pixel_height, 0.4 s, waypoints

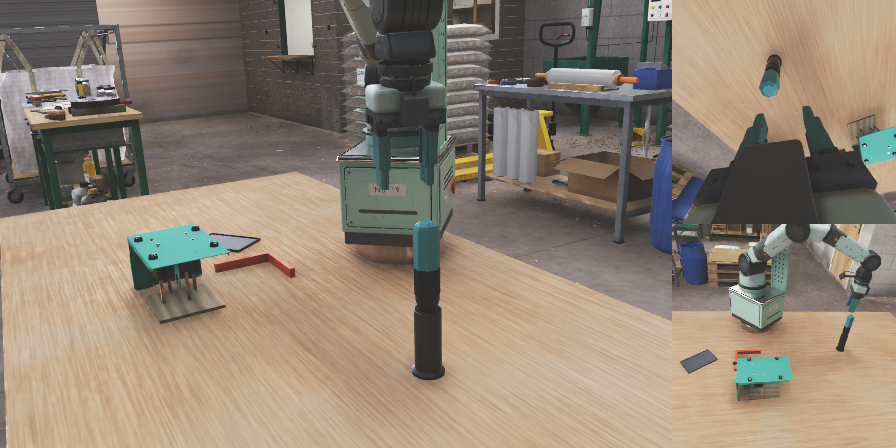R 83 191 843, -2 100 8, -98 0 -21, 52. Camera 479, -2 29 96, 100 5 0

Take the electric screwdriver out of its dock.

R425197261492482498500
